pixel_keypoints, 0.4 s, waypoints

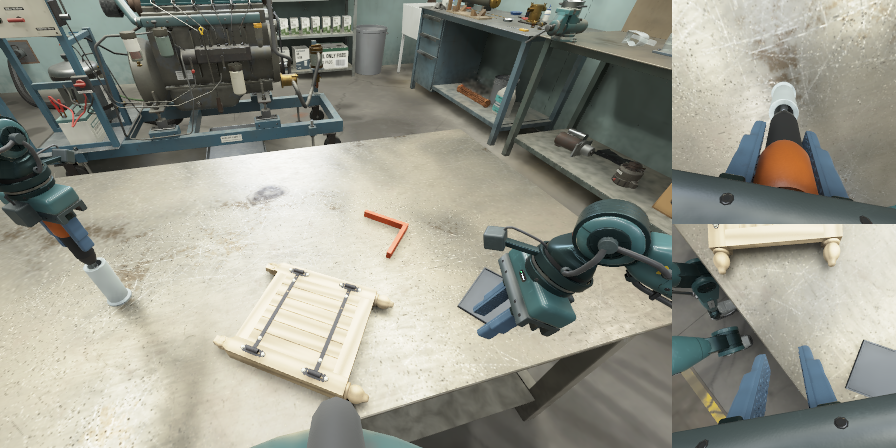R 231 148 477, -34 67 66, 18 -65 74, 30. L -489 32 578, 0 74 67, 97 17 -19, 37. Base. Head 0 41. Camera 584, 0 -75 -66

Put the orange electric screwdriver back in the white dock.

R708577503 L203455516254534515234527512 B500500500
